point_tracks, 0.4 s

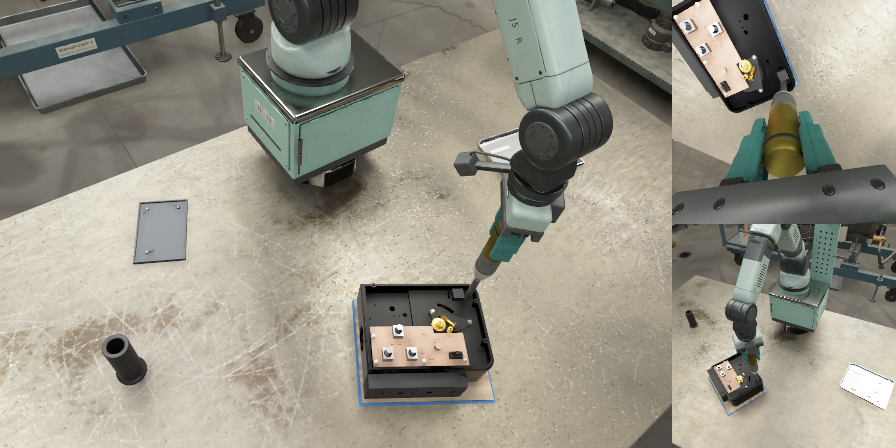R 243 26 739, -5 58 81, 18 -79 58, 33. Camera 829, 8 -60 -80
0: (529.9, 188.3, 0.642)
1: (500.6, 255.5, 0.723)
2: (500.1, 226.1, 0.754)

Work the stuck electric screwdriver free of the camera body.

0: (528.7, 192.6, 0.641)
1: (499.2, 247.7, 0.735)
2: (499.1, 236.4, 0.746)
